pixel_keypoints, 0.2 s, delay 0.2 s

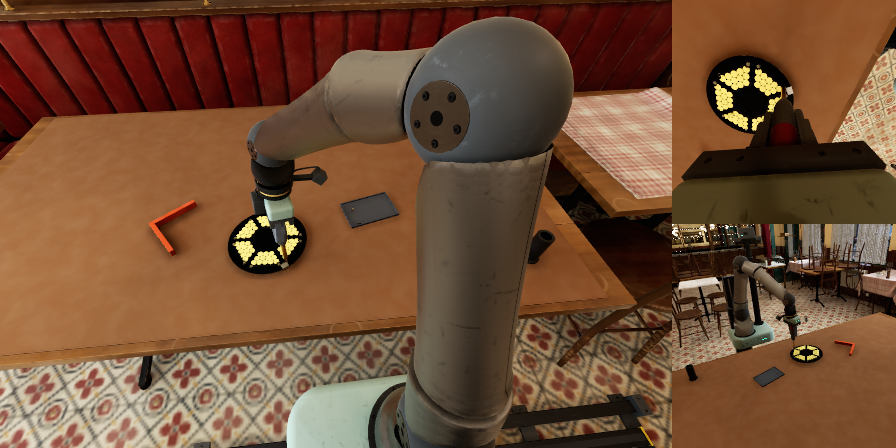R -128 15 664, -9 66 74, 34 72 -60, 30. Base. Camera 652, 0 -64 -77

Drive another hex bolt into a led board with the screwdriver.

R438450505441505491443515518 B500500500
